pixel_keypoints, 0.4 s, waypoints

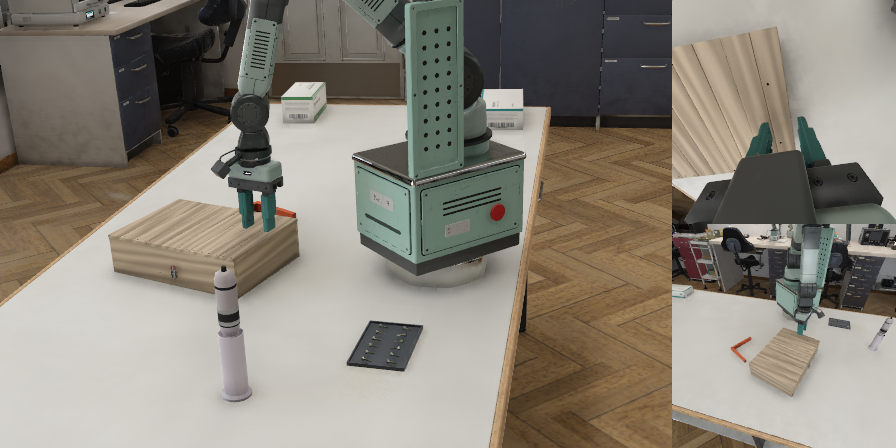R -150 -3 1805, 4 93 36, 88 14 -46, 38. Camera 772, -5 -93 -37

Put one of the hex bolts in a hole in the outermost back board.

R429415472417509457442511466
